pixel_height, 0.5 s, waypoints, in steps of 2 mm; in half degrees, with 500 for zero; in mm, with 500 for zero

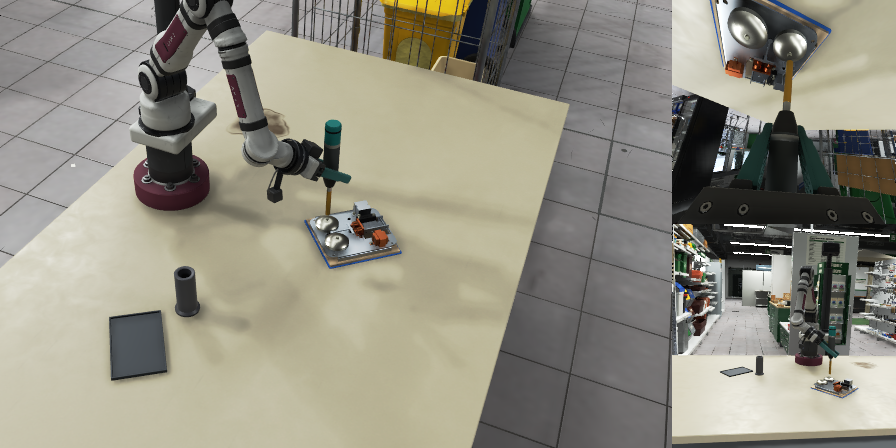R 68 909 1253, 64 57 52, -63 0 78, 33. Camera 1820, 4 64 77, 100 -7 0

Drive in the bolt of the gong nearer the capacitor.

R337174453500500500467
